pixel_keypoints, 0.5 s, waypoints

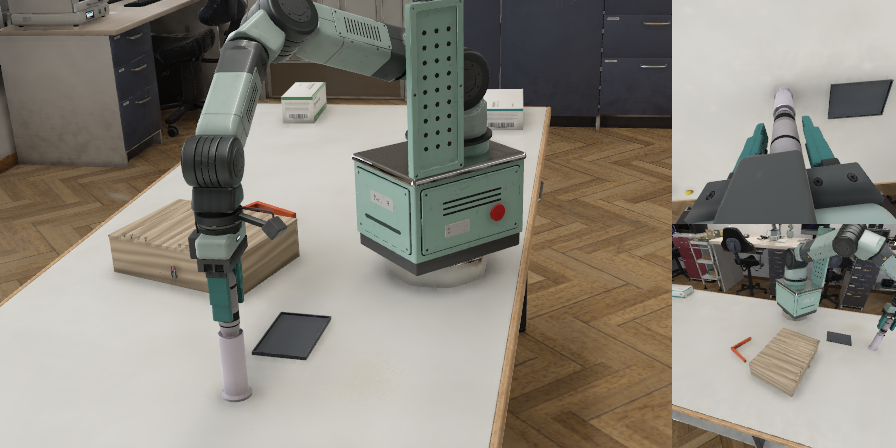R -160 119 1391, 5 93 38, 18 -38 91, 50. Camera 772, -5 -93 -37

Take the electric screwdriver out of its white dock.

R385514502390631515396617489
